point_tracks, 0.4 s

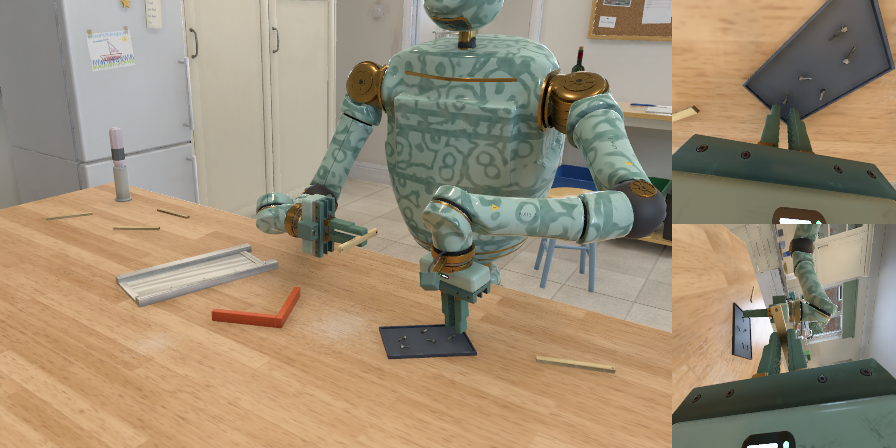R 43 23 1088, 81 21 -55, 1 -94 -34, 11. L 206 170 1010, 12 89 43, -66 -25 70, 12. Base. Camera 1286, 1 -94 -33
0: (307.7, 221.9, 1.154)
1: (358.2, 243.2, 1.093)
2: (358.7, 227.7, 1.083)
10: (452.3, 261.5, 0.958)
11: (447.3, 318.4, 1.021)
12: (462.3, 325.3, 0.998)
base: (0.000, 0.000, 0.000)

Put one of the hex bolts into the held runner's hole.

0: (307.8, 221.9, 1.154)
1: (358.4, 240.4, 1.092)
2: (358.7, 230.4, 1.085)
10: (446.9, 269.8, 0.953)
11: (445.6, 323.9, 1.021)
12: (460.5, 330.9, 0.998)
